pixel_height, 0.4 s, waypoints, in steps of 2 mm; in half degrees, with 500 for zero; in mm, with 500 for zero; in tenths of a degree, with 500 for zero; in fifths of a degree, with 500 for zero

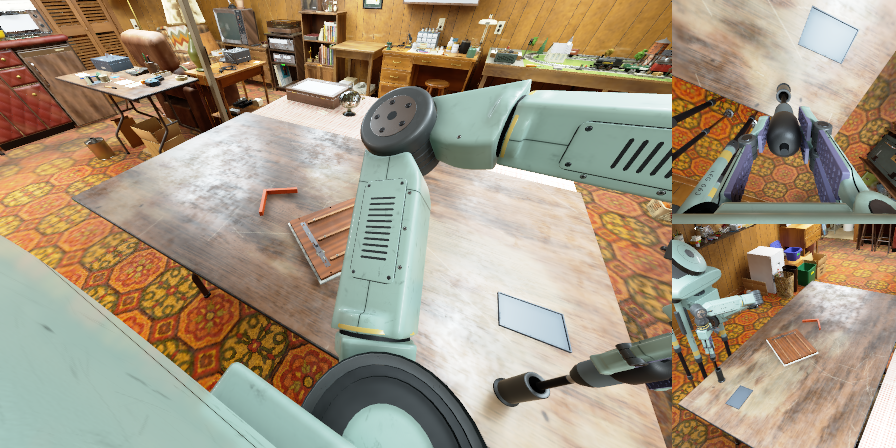R 352 308 60, 0 100 0, 100 0 -6, 36. Base. Head 28 47. Camera 1336, 0 73 68, 100 0 0

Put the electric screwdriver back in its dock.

R598368493500500501464 B500500500 E500500
